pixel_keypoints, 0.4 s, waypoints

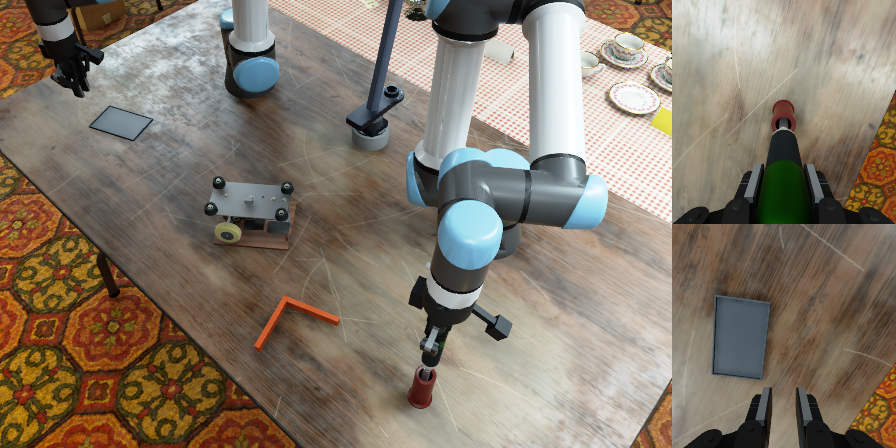R -629 -340 1440, 1 63 78, -26 75 -60, 19. L 162 181 946, -2 62 78, -46 69 -56, 31. Camera 1859, 0 -63 -78

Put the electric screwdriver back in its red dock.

L607630539594691544598676526
